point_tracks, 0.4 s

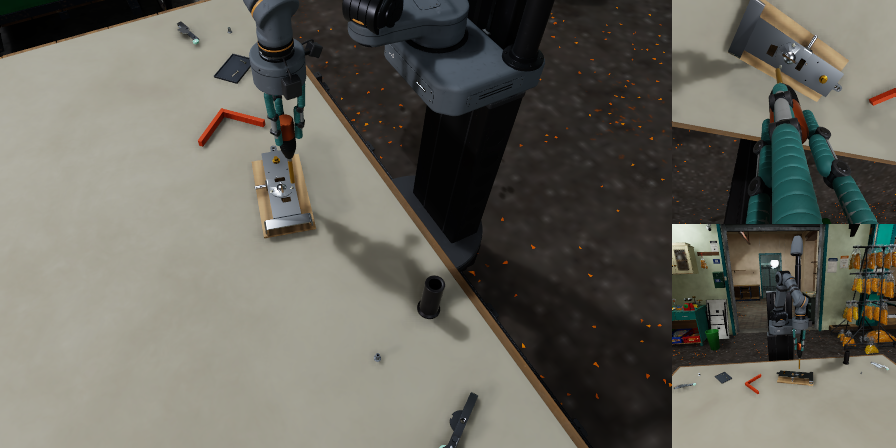R -104 -193 1127, 1 59 81, -100 -5 5, 36. Base. Camera 1025, -2 -59 -81
0: (279.9, 85.1, 1.030)
1: (298.5, 131.2, 1.126)
2: (272.1, 130.1, 1.128)
base: (0.000, 0.000, 0.000)

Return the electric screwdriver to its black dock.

0: (306.6, 95.0, 0.978)
1: (320.9, 142.2, 1.074)
2: (298.8, 141.3, 1.076)
